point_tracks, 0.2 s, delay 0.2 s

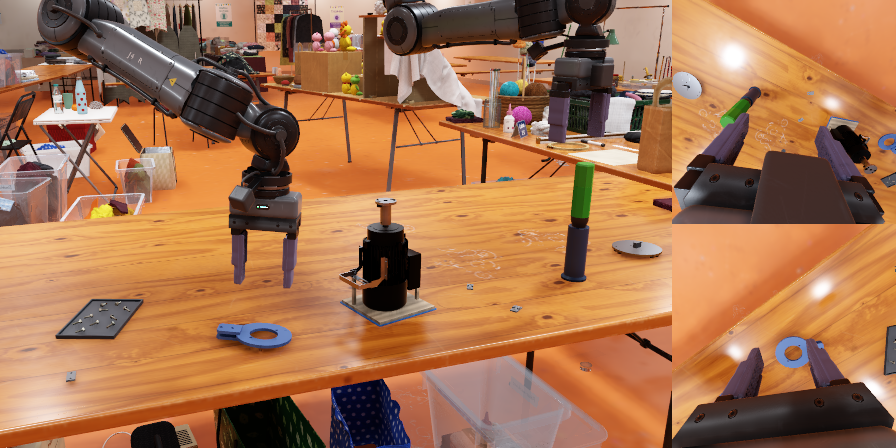R -104 74 939, -6 97 25, -99 -8 7, 60. L 409 -156 1103, 0 96 29, -83 17 -54, 94. Base. Camera 1236, -1 -96 -29
0: (265.5, 193.3, 0.909)
1: (290.4, 276.9, 0.937)
2: (235.6, 272.3, 0.942)
10: (583.8, 58.1, 1.068)
11: (554.5, 134.1, 1.072)
12: (596.8, 128.1, 1.133)
base: (0.000, 0.000, 0.000)

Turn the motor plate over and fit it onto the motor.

0: (262.6, 198.8, 0.916)
1: (285.5, 279.1, 0.954)
2: (233.1, 279.6, 0.938)
10: (583.9, 58.0, 1.068)
11: (554.6, 134.1, 1.072)
12: (596.9, 128.1, 1.133)
